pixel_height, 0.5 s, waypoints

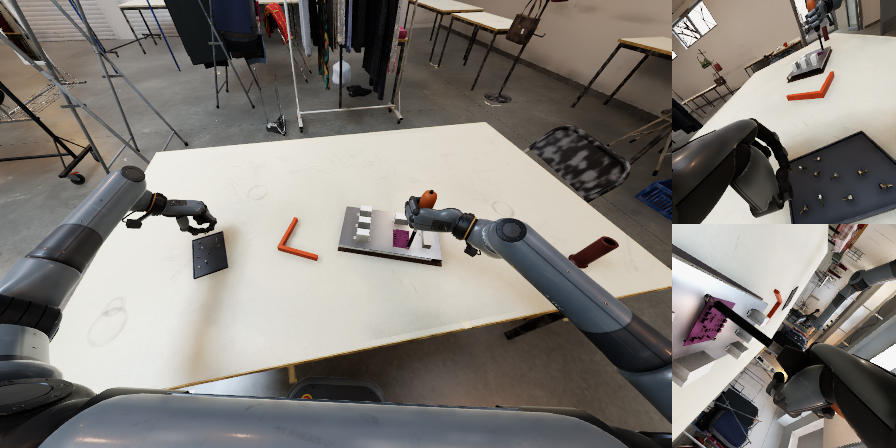R 204 431 438, -22 9 97, -97 7 -23, 0, tips 38 57 106, 24 36 71, 6 35 70, -12 32 65. L -411 565 437, 16 98 -11, -84 8 -54, 0, tips 17 -39 107, 24 -51 109, 6 -44 66, -13 -42 58. Base. Camera 603, 0 77 64, 100 0 0

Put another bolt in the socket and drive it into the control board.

R410200173500500500500t499504498i501510485m501510488r499511487 L206230038t501497499i500504498m500500500r500501501 B500500500
